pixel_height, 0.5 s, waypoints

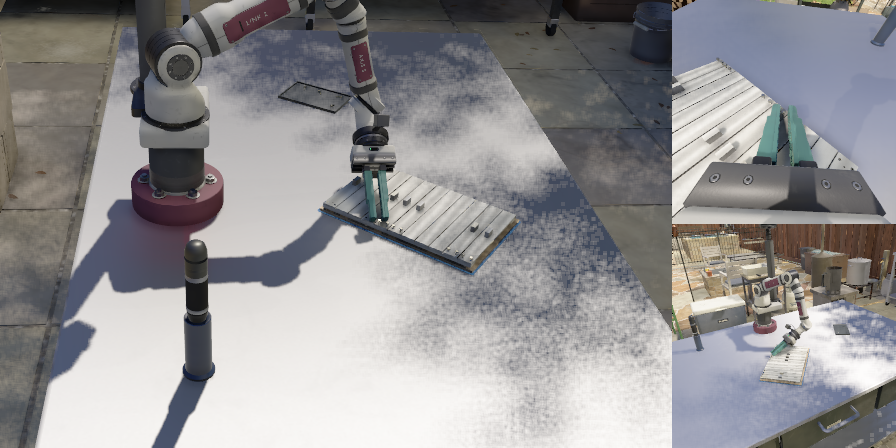R 138 893 1367, 11 47 -87, -99 0 -12, 11. Camera 925, 4 56 83, 100 -7 0

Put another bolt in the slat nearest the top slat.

R377188072502503494500
